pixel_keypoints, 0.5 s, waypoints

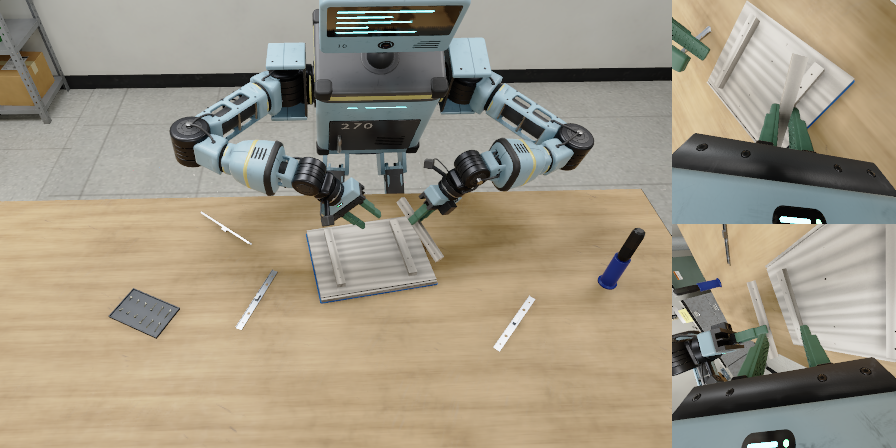R 84 -14 1322, 70 47 54, -71 50 50, 45. L 215 -13 1385, -57 59 57, 67 -7 74, 14. Base. Camera 1871, 0 -68 -73

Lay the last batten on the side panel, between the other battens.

R499456501 L582453493549492481544487492 B500500500
